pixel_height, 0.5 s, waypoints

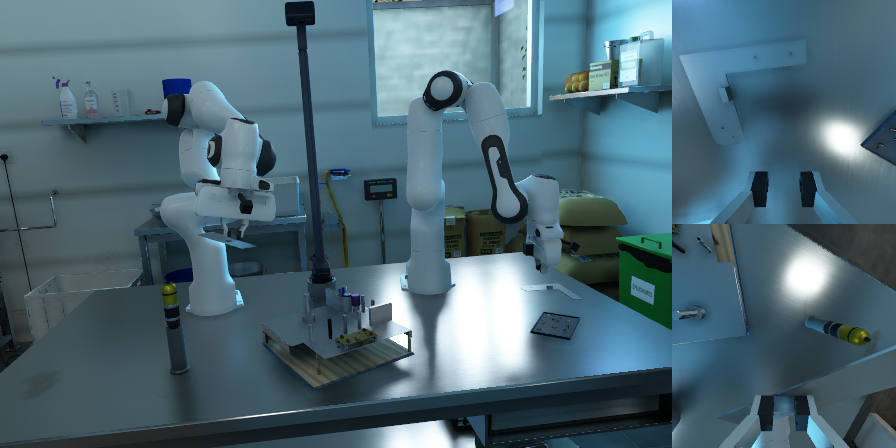R -274 254 1210, -15 97 -19, -88 -22 -42, 17. L 602 476 1456, -1 100 -1, -7 -1 -100, 26. Camera 572, -1 20 98, 100 6 0

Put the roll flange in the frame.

R270246268515425518483 L548266077501488499500
